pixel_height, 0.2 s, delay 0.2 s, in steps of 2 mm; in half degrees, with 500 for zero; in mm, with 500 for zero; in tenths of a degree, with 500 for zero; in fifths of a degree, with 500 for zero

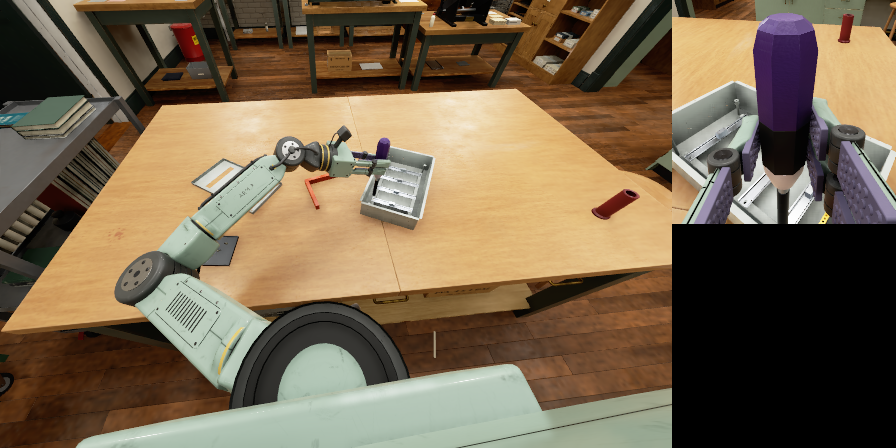R 117 399 500, 93 28 24, 25 0 -97, 30. Base. Head -8 54. Camera 1326, 0 81 59, 100 0 0

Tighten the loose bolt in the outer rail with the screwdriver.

R376166456500500500470 B500500500
